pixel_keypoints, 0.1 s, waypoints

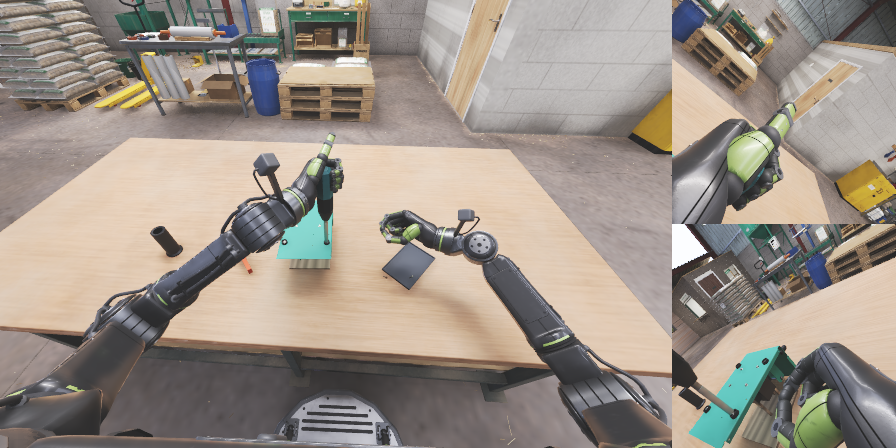R 110 21 598, -95 28 16, -10 -73 68, 0, tips 17 40 106, 19 51 108, 7 44 67, -10 42 59, -22 41 53. L 38 -108 474, 96 -15 24, 27 71 -65, 0, tips 65 -96 79, 22 -35 68, 5 -33 71, -11 -32 70, -29 -46 78. Base. Head 2 47. Camera 1368, 0 -68 -73

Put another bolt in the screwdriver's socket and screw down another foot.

R589491500t500502500i501497498m500500499r500500500l500500500 L459428501519423500516415501t500500500i500497495m500496493r500498495l500500498 B500500500 E502504
